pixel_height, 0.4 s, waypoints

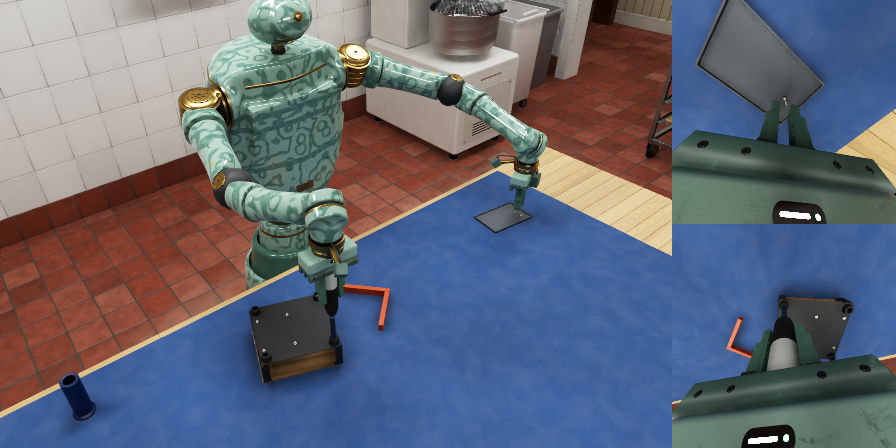R -49 792 849, 0 100 0, -85 0 -52, 30. L 509 968 1407, 0 100 0, 53 0 85, 14. Base. Camera 1008, -3 59 81, 100 5 0

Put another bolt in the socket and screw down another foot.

R330296210500500500470 L513208016500500500501
